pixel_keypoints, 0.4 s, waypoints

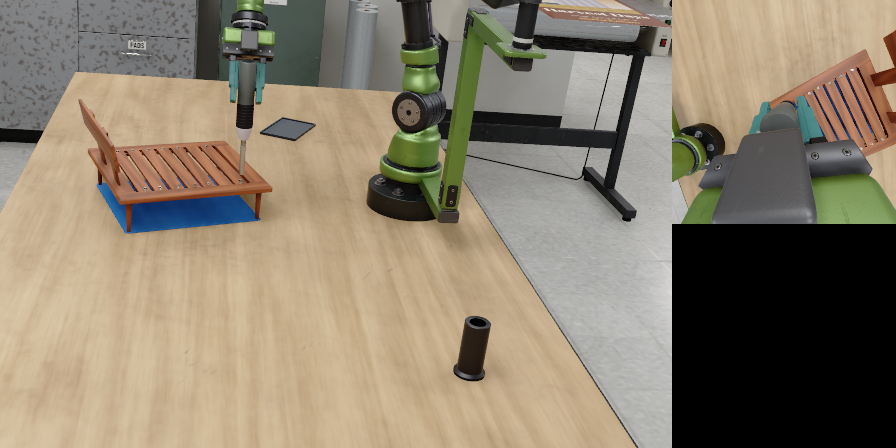R -168 -238 1737, -4 100 -5, -99 -5 -14, 36. Camera 748, 10 -91 -40

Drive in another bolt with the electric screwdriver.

R412223505421318504397316505
